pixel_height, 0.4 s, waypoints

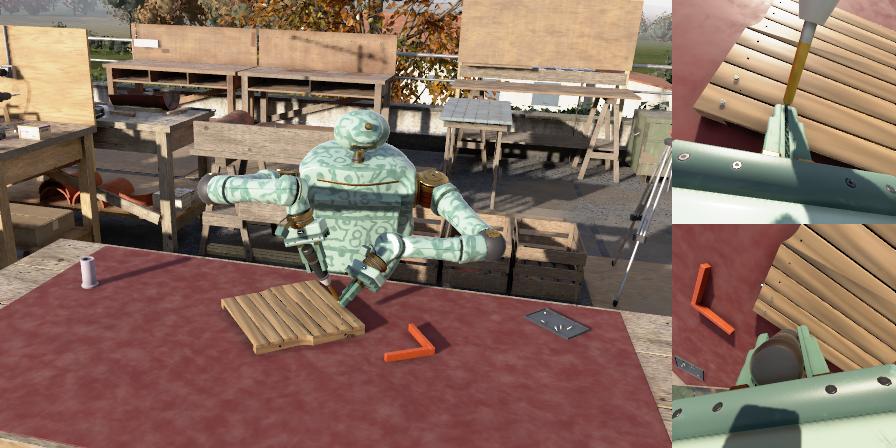R -29 649 1512, 32 95 -6, -89 32 33, 31. L 43 774 1567, -63 62 -46, -59 0 81, 2. Base. Camera 826, 1 33 94, 100 -3 0

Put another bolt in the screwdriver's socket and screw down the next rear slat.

R316265177526554519469 L342300053500500500498 B500500500
